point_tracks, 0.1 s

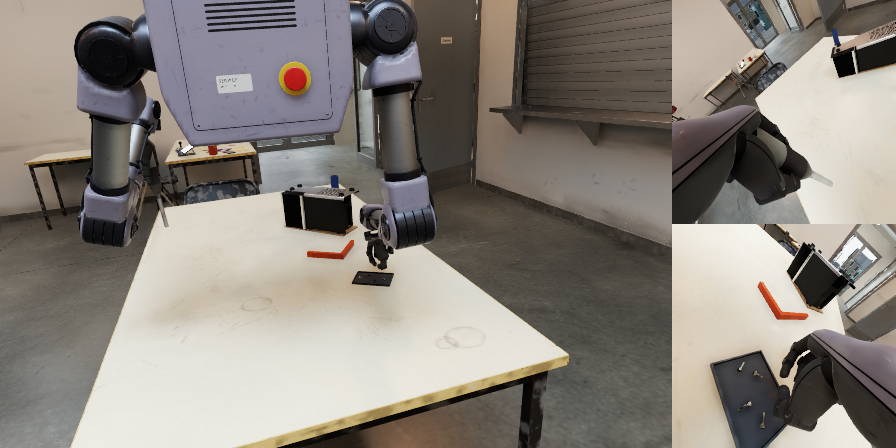R 129 133 1309, 7 94 33, -30 -30 91, 2, tips 15 34 108, 22 59 109, 5 43 74, -11 40 66, -27 37 59. L -511 -128 1188, 7 94 33, 17 31 -94, 23, tips 15 -20 124, 22 -61 125, 5 -55 124, -12 -43 55, -28 -40 50. Base. Camera 591, -7 -94 -33
0: (375.9, 229.8, 1.270)
1: (378.7, 267.9, 1.299)
2: (375.9, 265.2, 1.319)
3: (0.015, 0.034, 0.108)
4: (0.022, 0.059, 0.109)
5: (0.005, 0.043, 0.074)
6: (-0.011, 0.040, 0.066)
7: (-0.027, 0.037, 0.059)
10: (140.9, 133.0, 1.149)
11: (148.7, 178.4, 1.167)
12: (152.4, 175.1, 1.208)
13: (0.015, -0.020, 0.124)
14: (0.022, -0.061, 0.125)
15: (0.005, -0.055, 0.124)
16: (-0.012, -0.043, 0.055)
17: (-0.028, -0.040, 0.050)
base: (0.000, 0.000, 0.000)

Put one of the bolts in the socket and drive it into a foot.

0: (374.8, 230.9, 1.269)
1: (377.5, 269.0, 1.299)
2: (374.5, 266.0, 1.320)
4: (0.022, 0.060, 0.109)
7: (-0.027, 0.037, 0.060)
10: (140.8, 132.6, 1.148)
11: (149.2, 177.4, 1.174)
12: (151.7, 175.3, 1.201)
13: (0.021, -0.059, 0.110)
14: (0.020, -0.034, 0.111)
15: (0.005, -0.048, 0.121)
17: (-0.027, -0.039, 0.051)
